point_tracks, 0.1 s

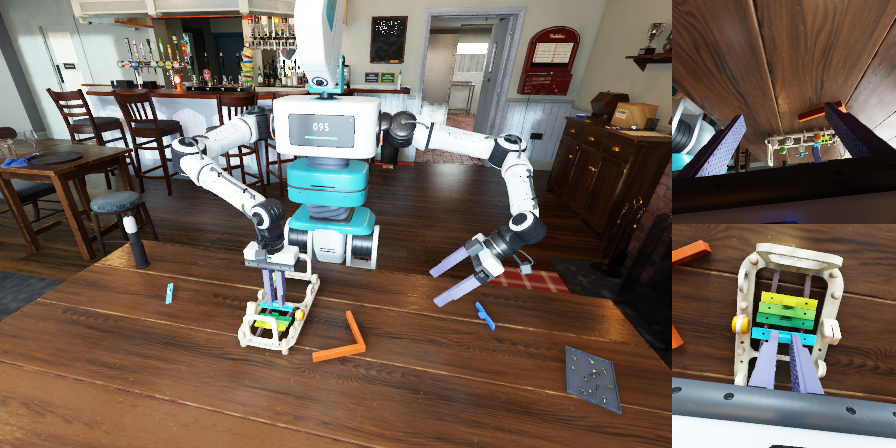R -160 207 863, 0 89 45, -98 -10 18, 17. L 272 164 853, -66 61 44, -18 44 -88, 114. Base. Camera 644, 1 -89 -45
0: (271.9, 262.4, 0.809)
1: (282.1, 300.5, 0.860)
2: (269.3, 298.7, 0.866)
10: (475.3, 259.6, 0.800)
11: (439.6, 301.1, 0.794)
12: (434.4, 270.2, 0.912)
base: (0.000, 0.000, 0.000)

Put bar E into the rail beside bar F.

0: (271.9, 262.4, 0.809)
1: (279.2, 300.1, 0.861)
2: (272.2, 299.1, 0.865)
10: (487.4, 257.0, 0.805)
11: (462.0, 305.3, 0.803)
12: (451.1, 272.4, 0.919)
base: (0.000, 0.000, 0.001)
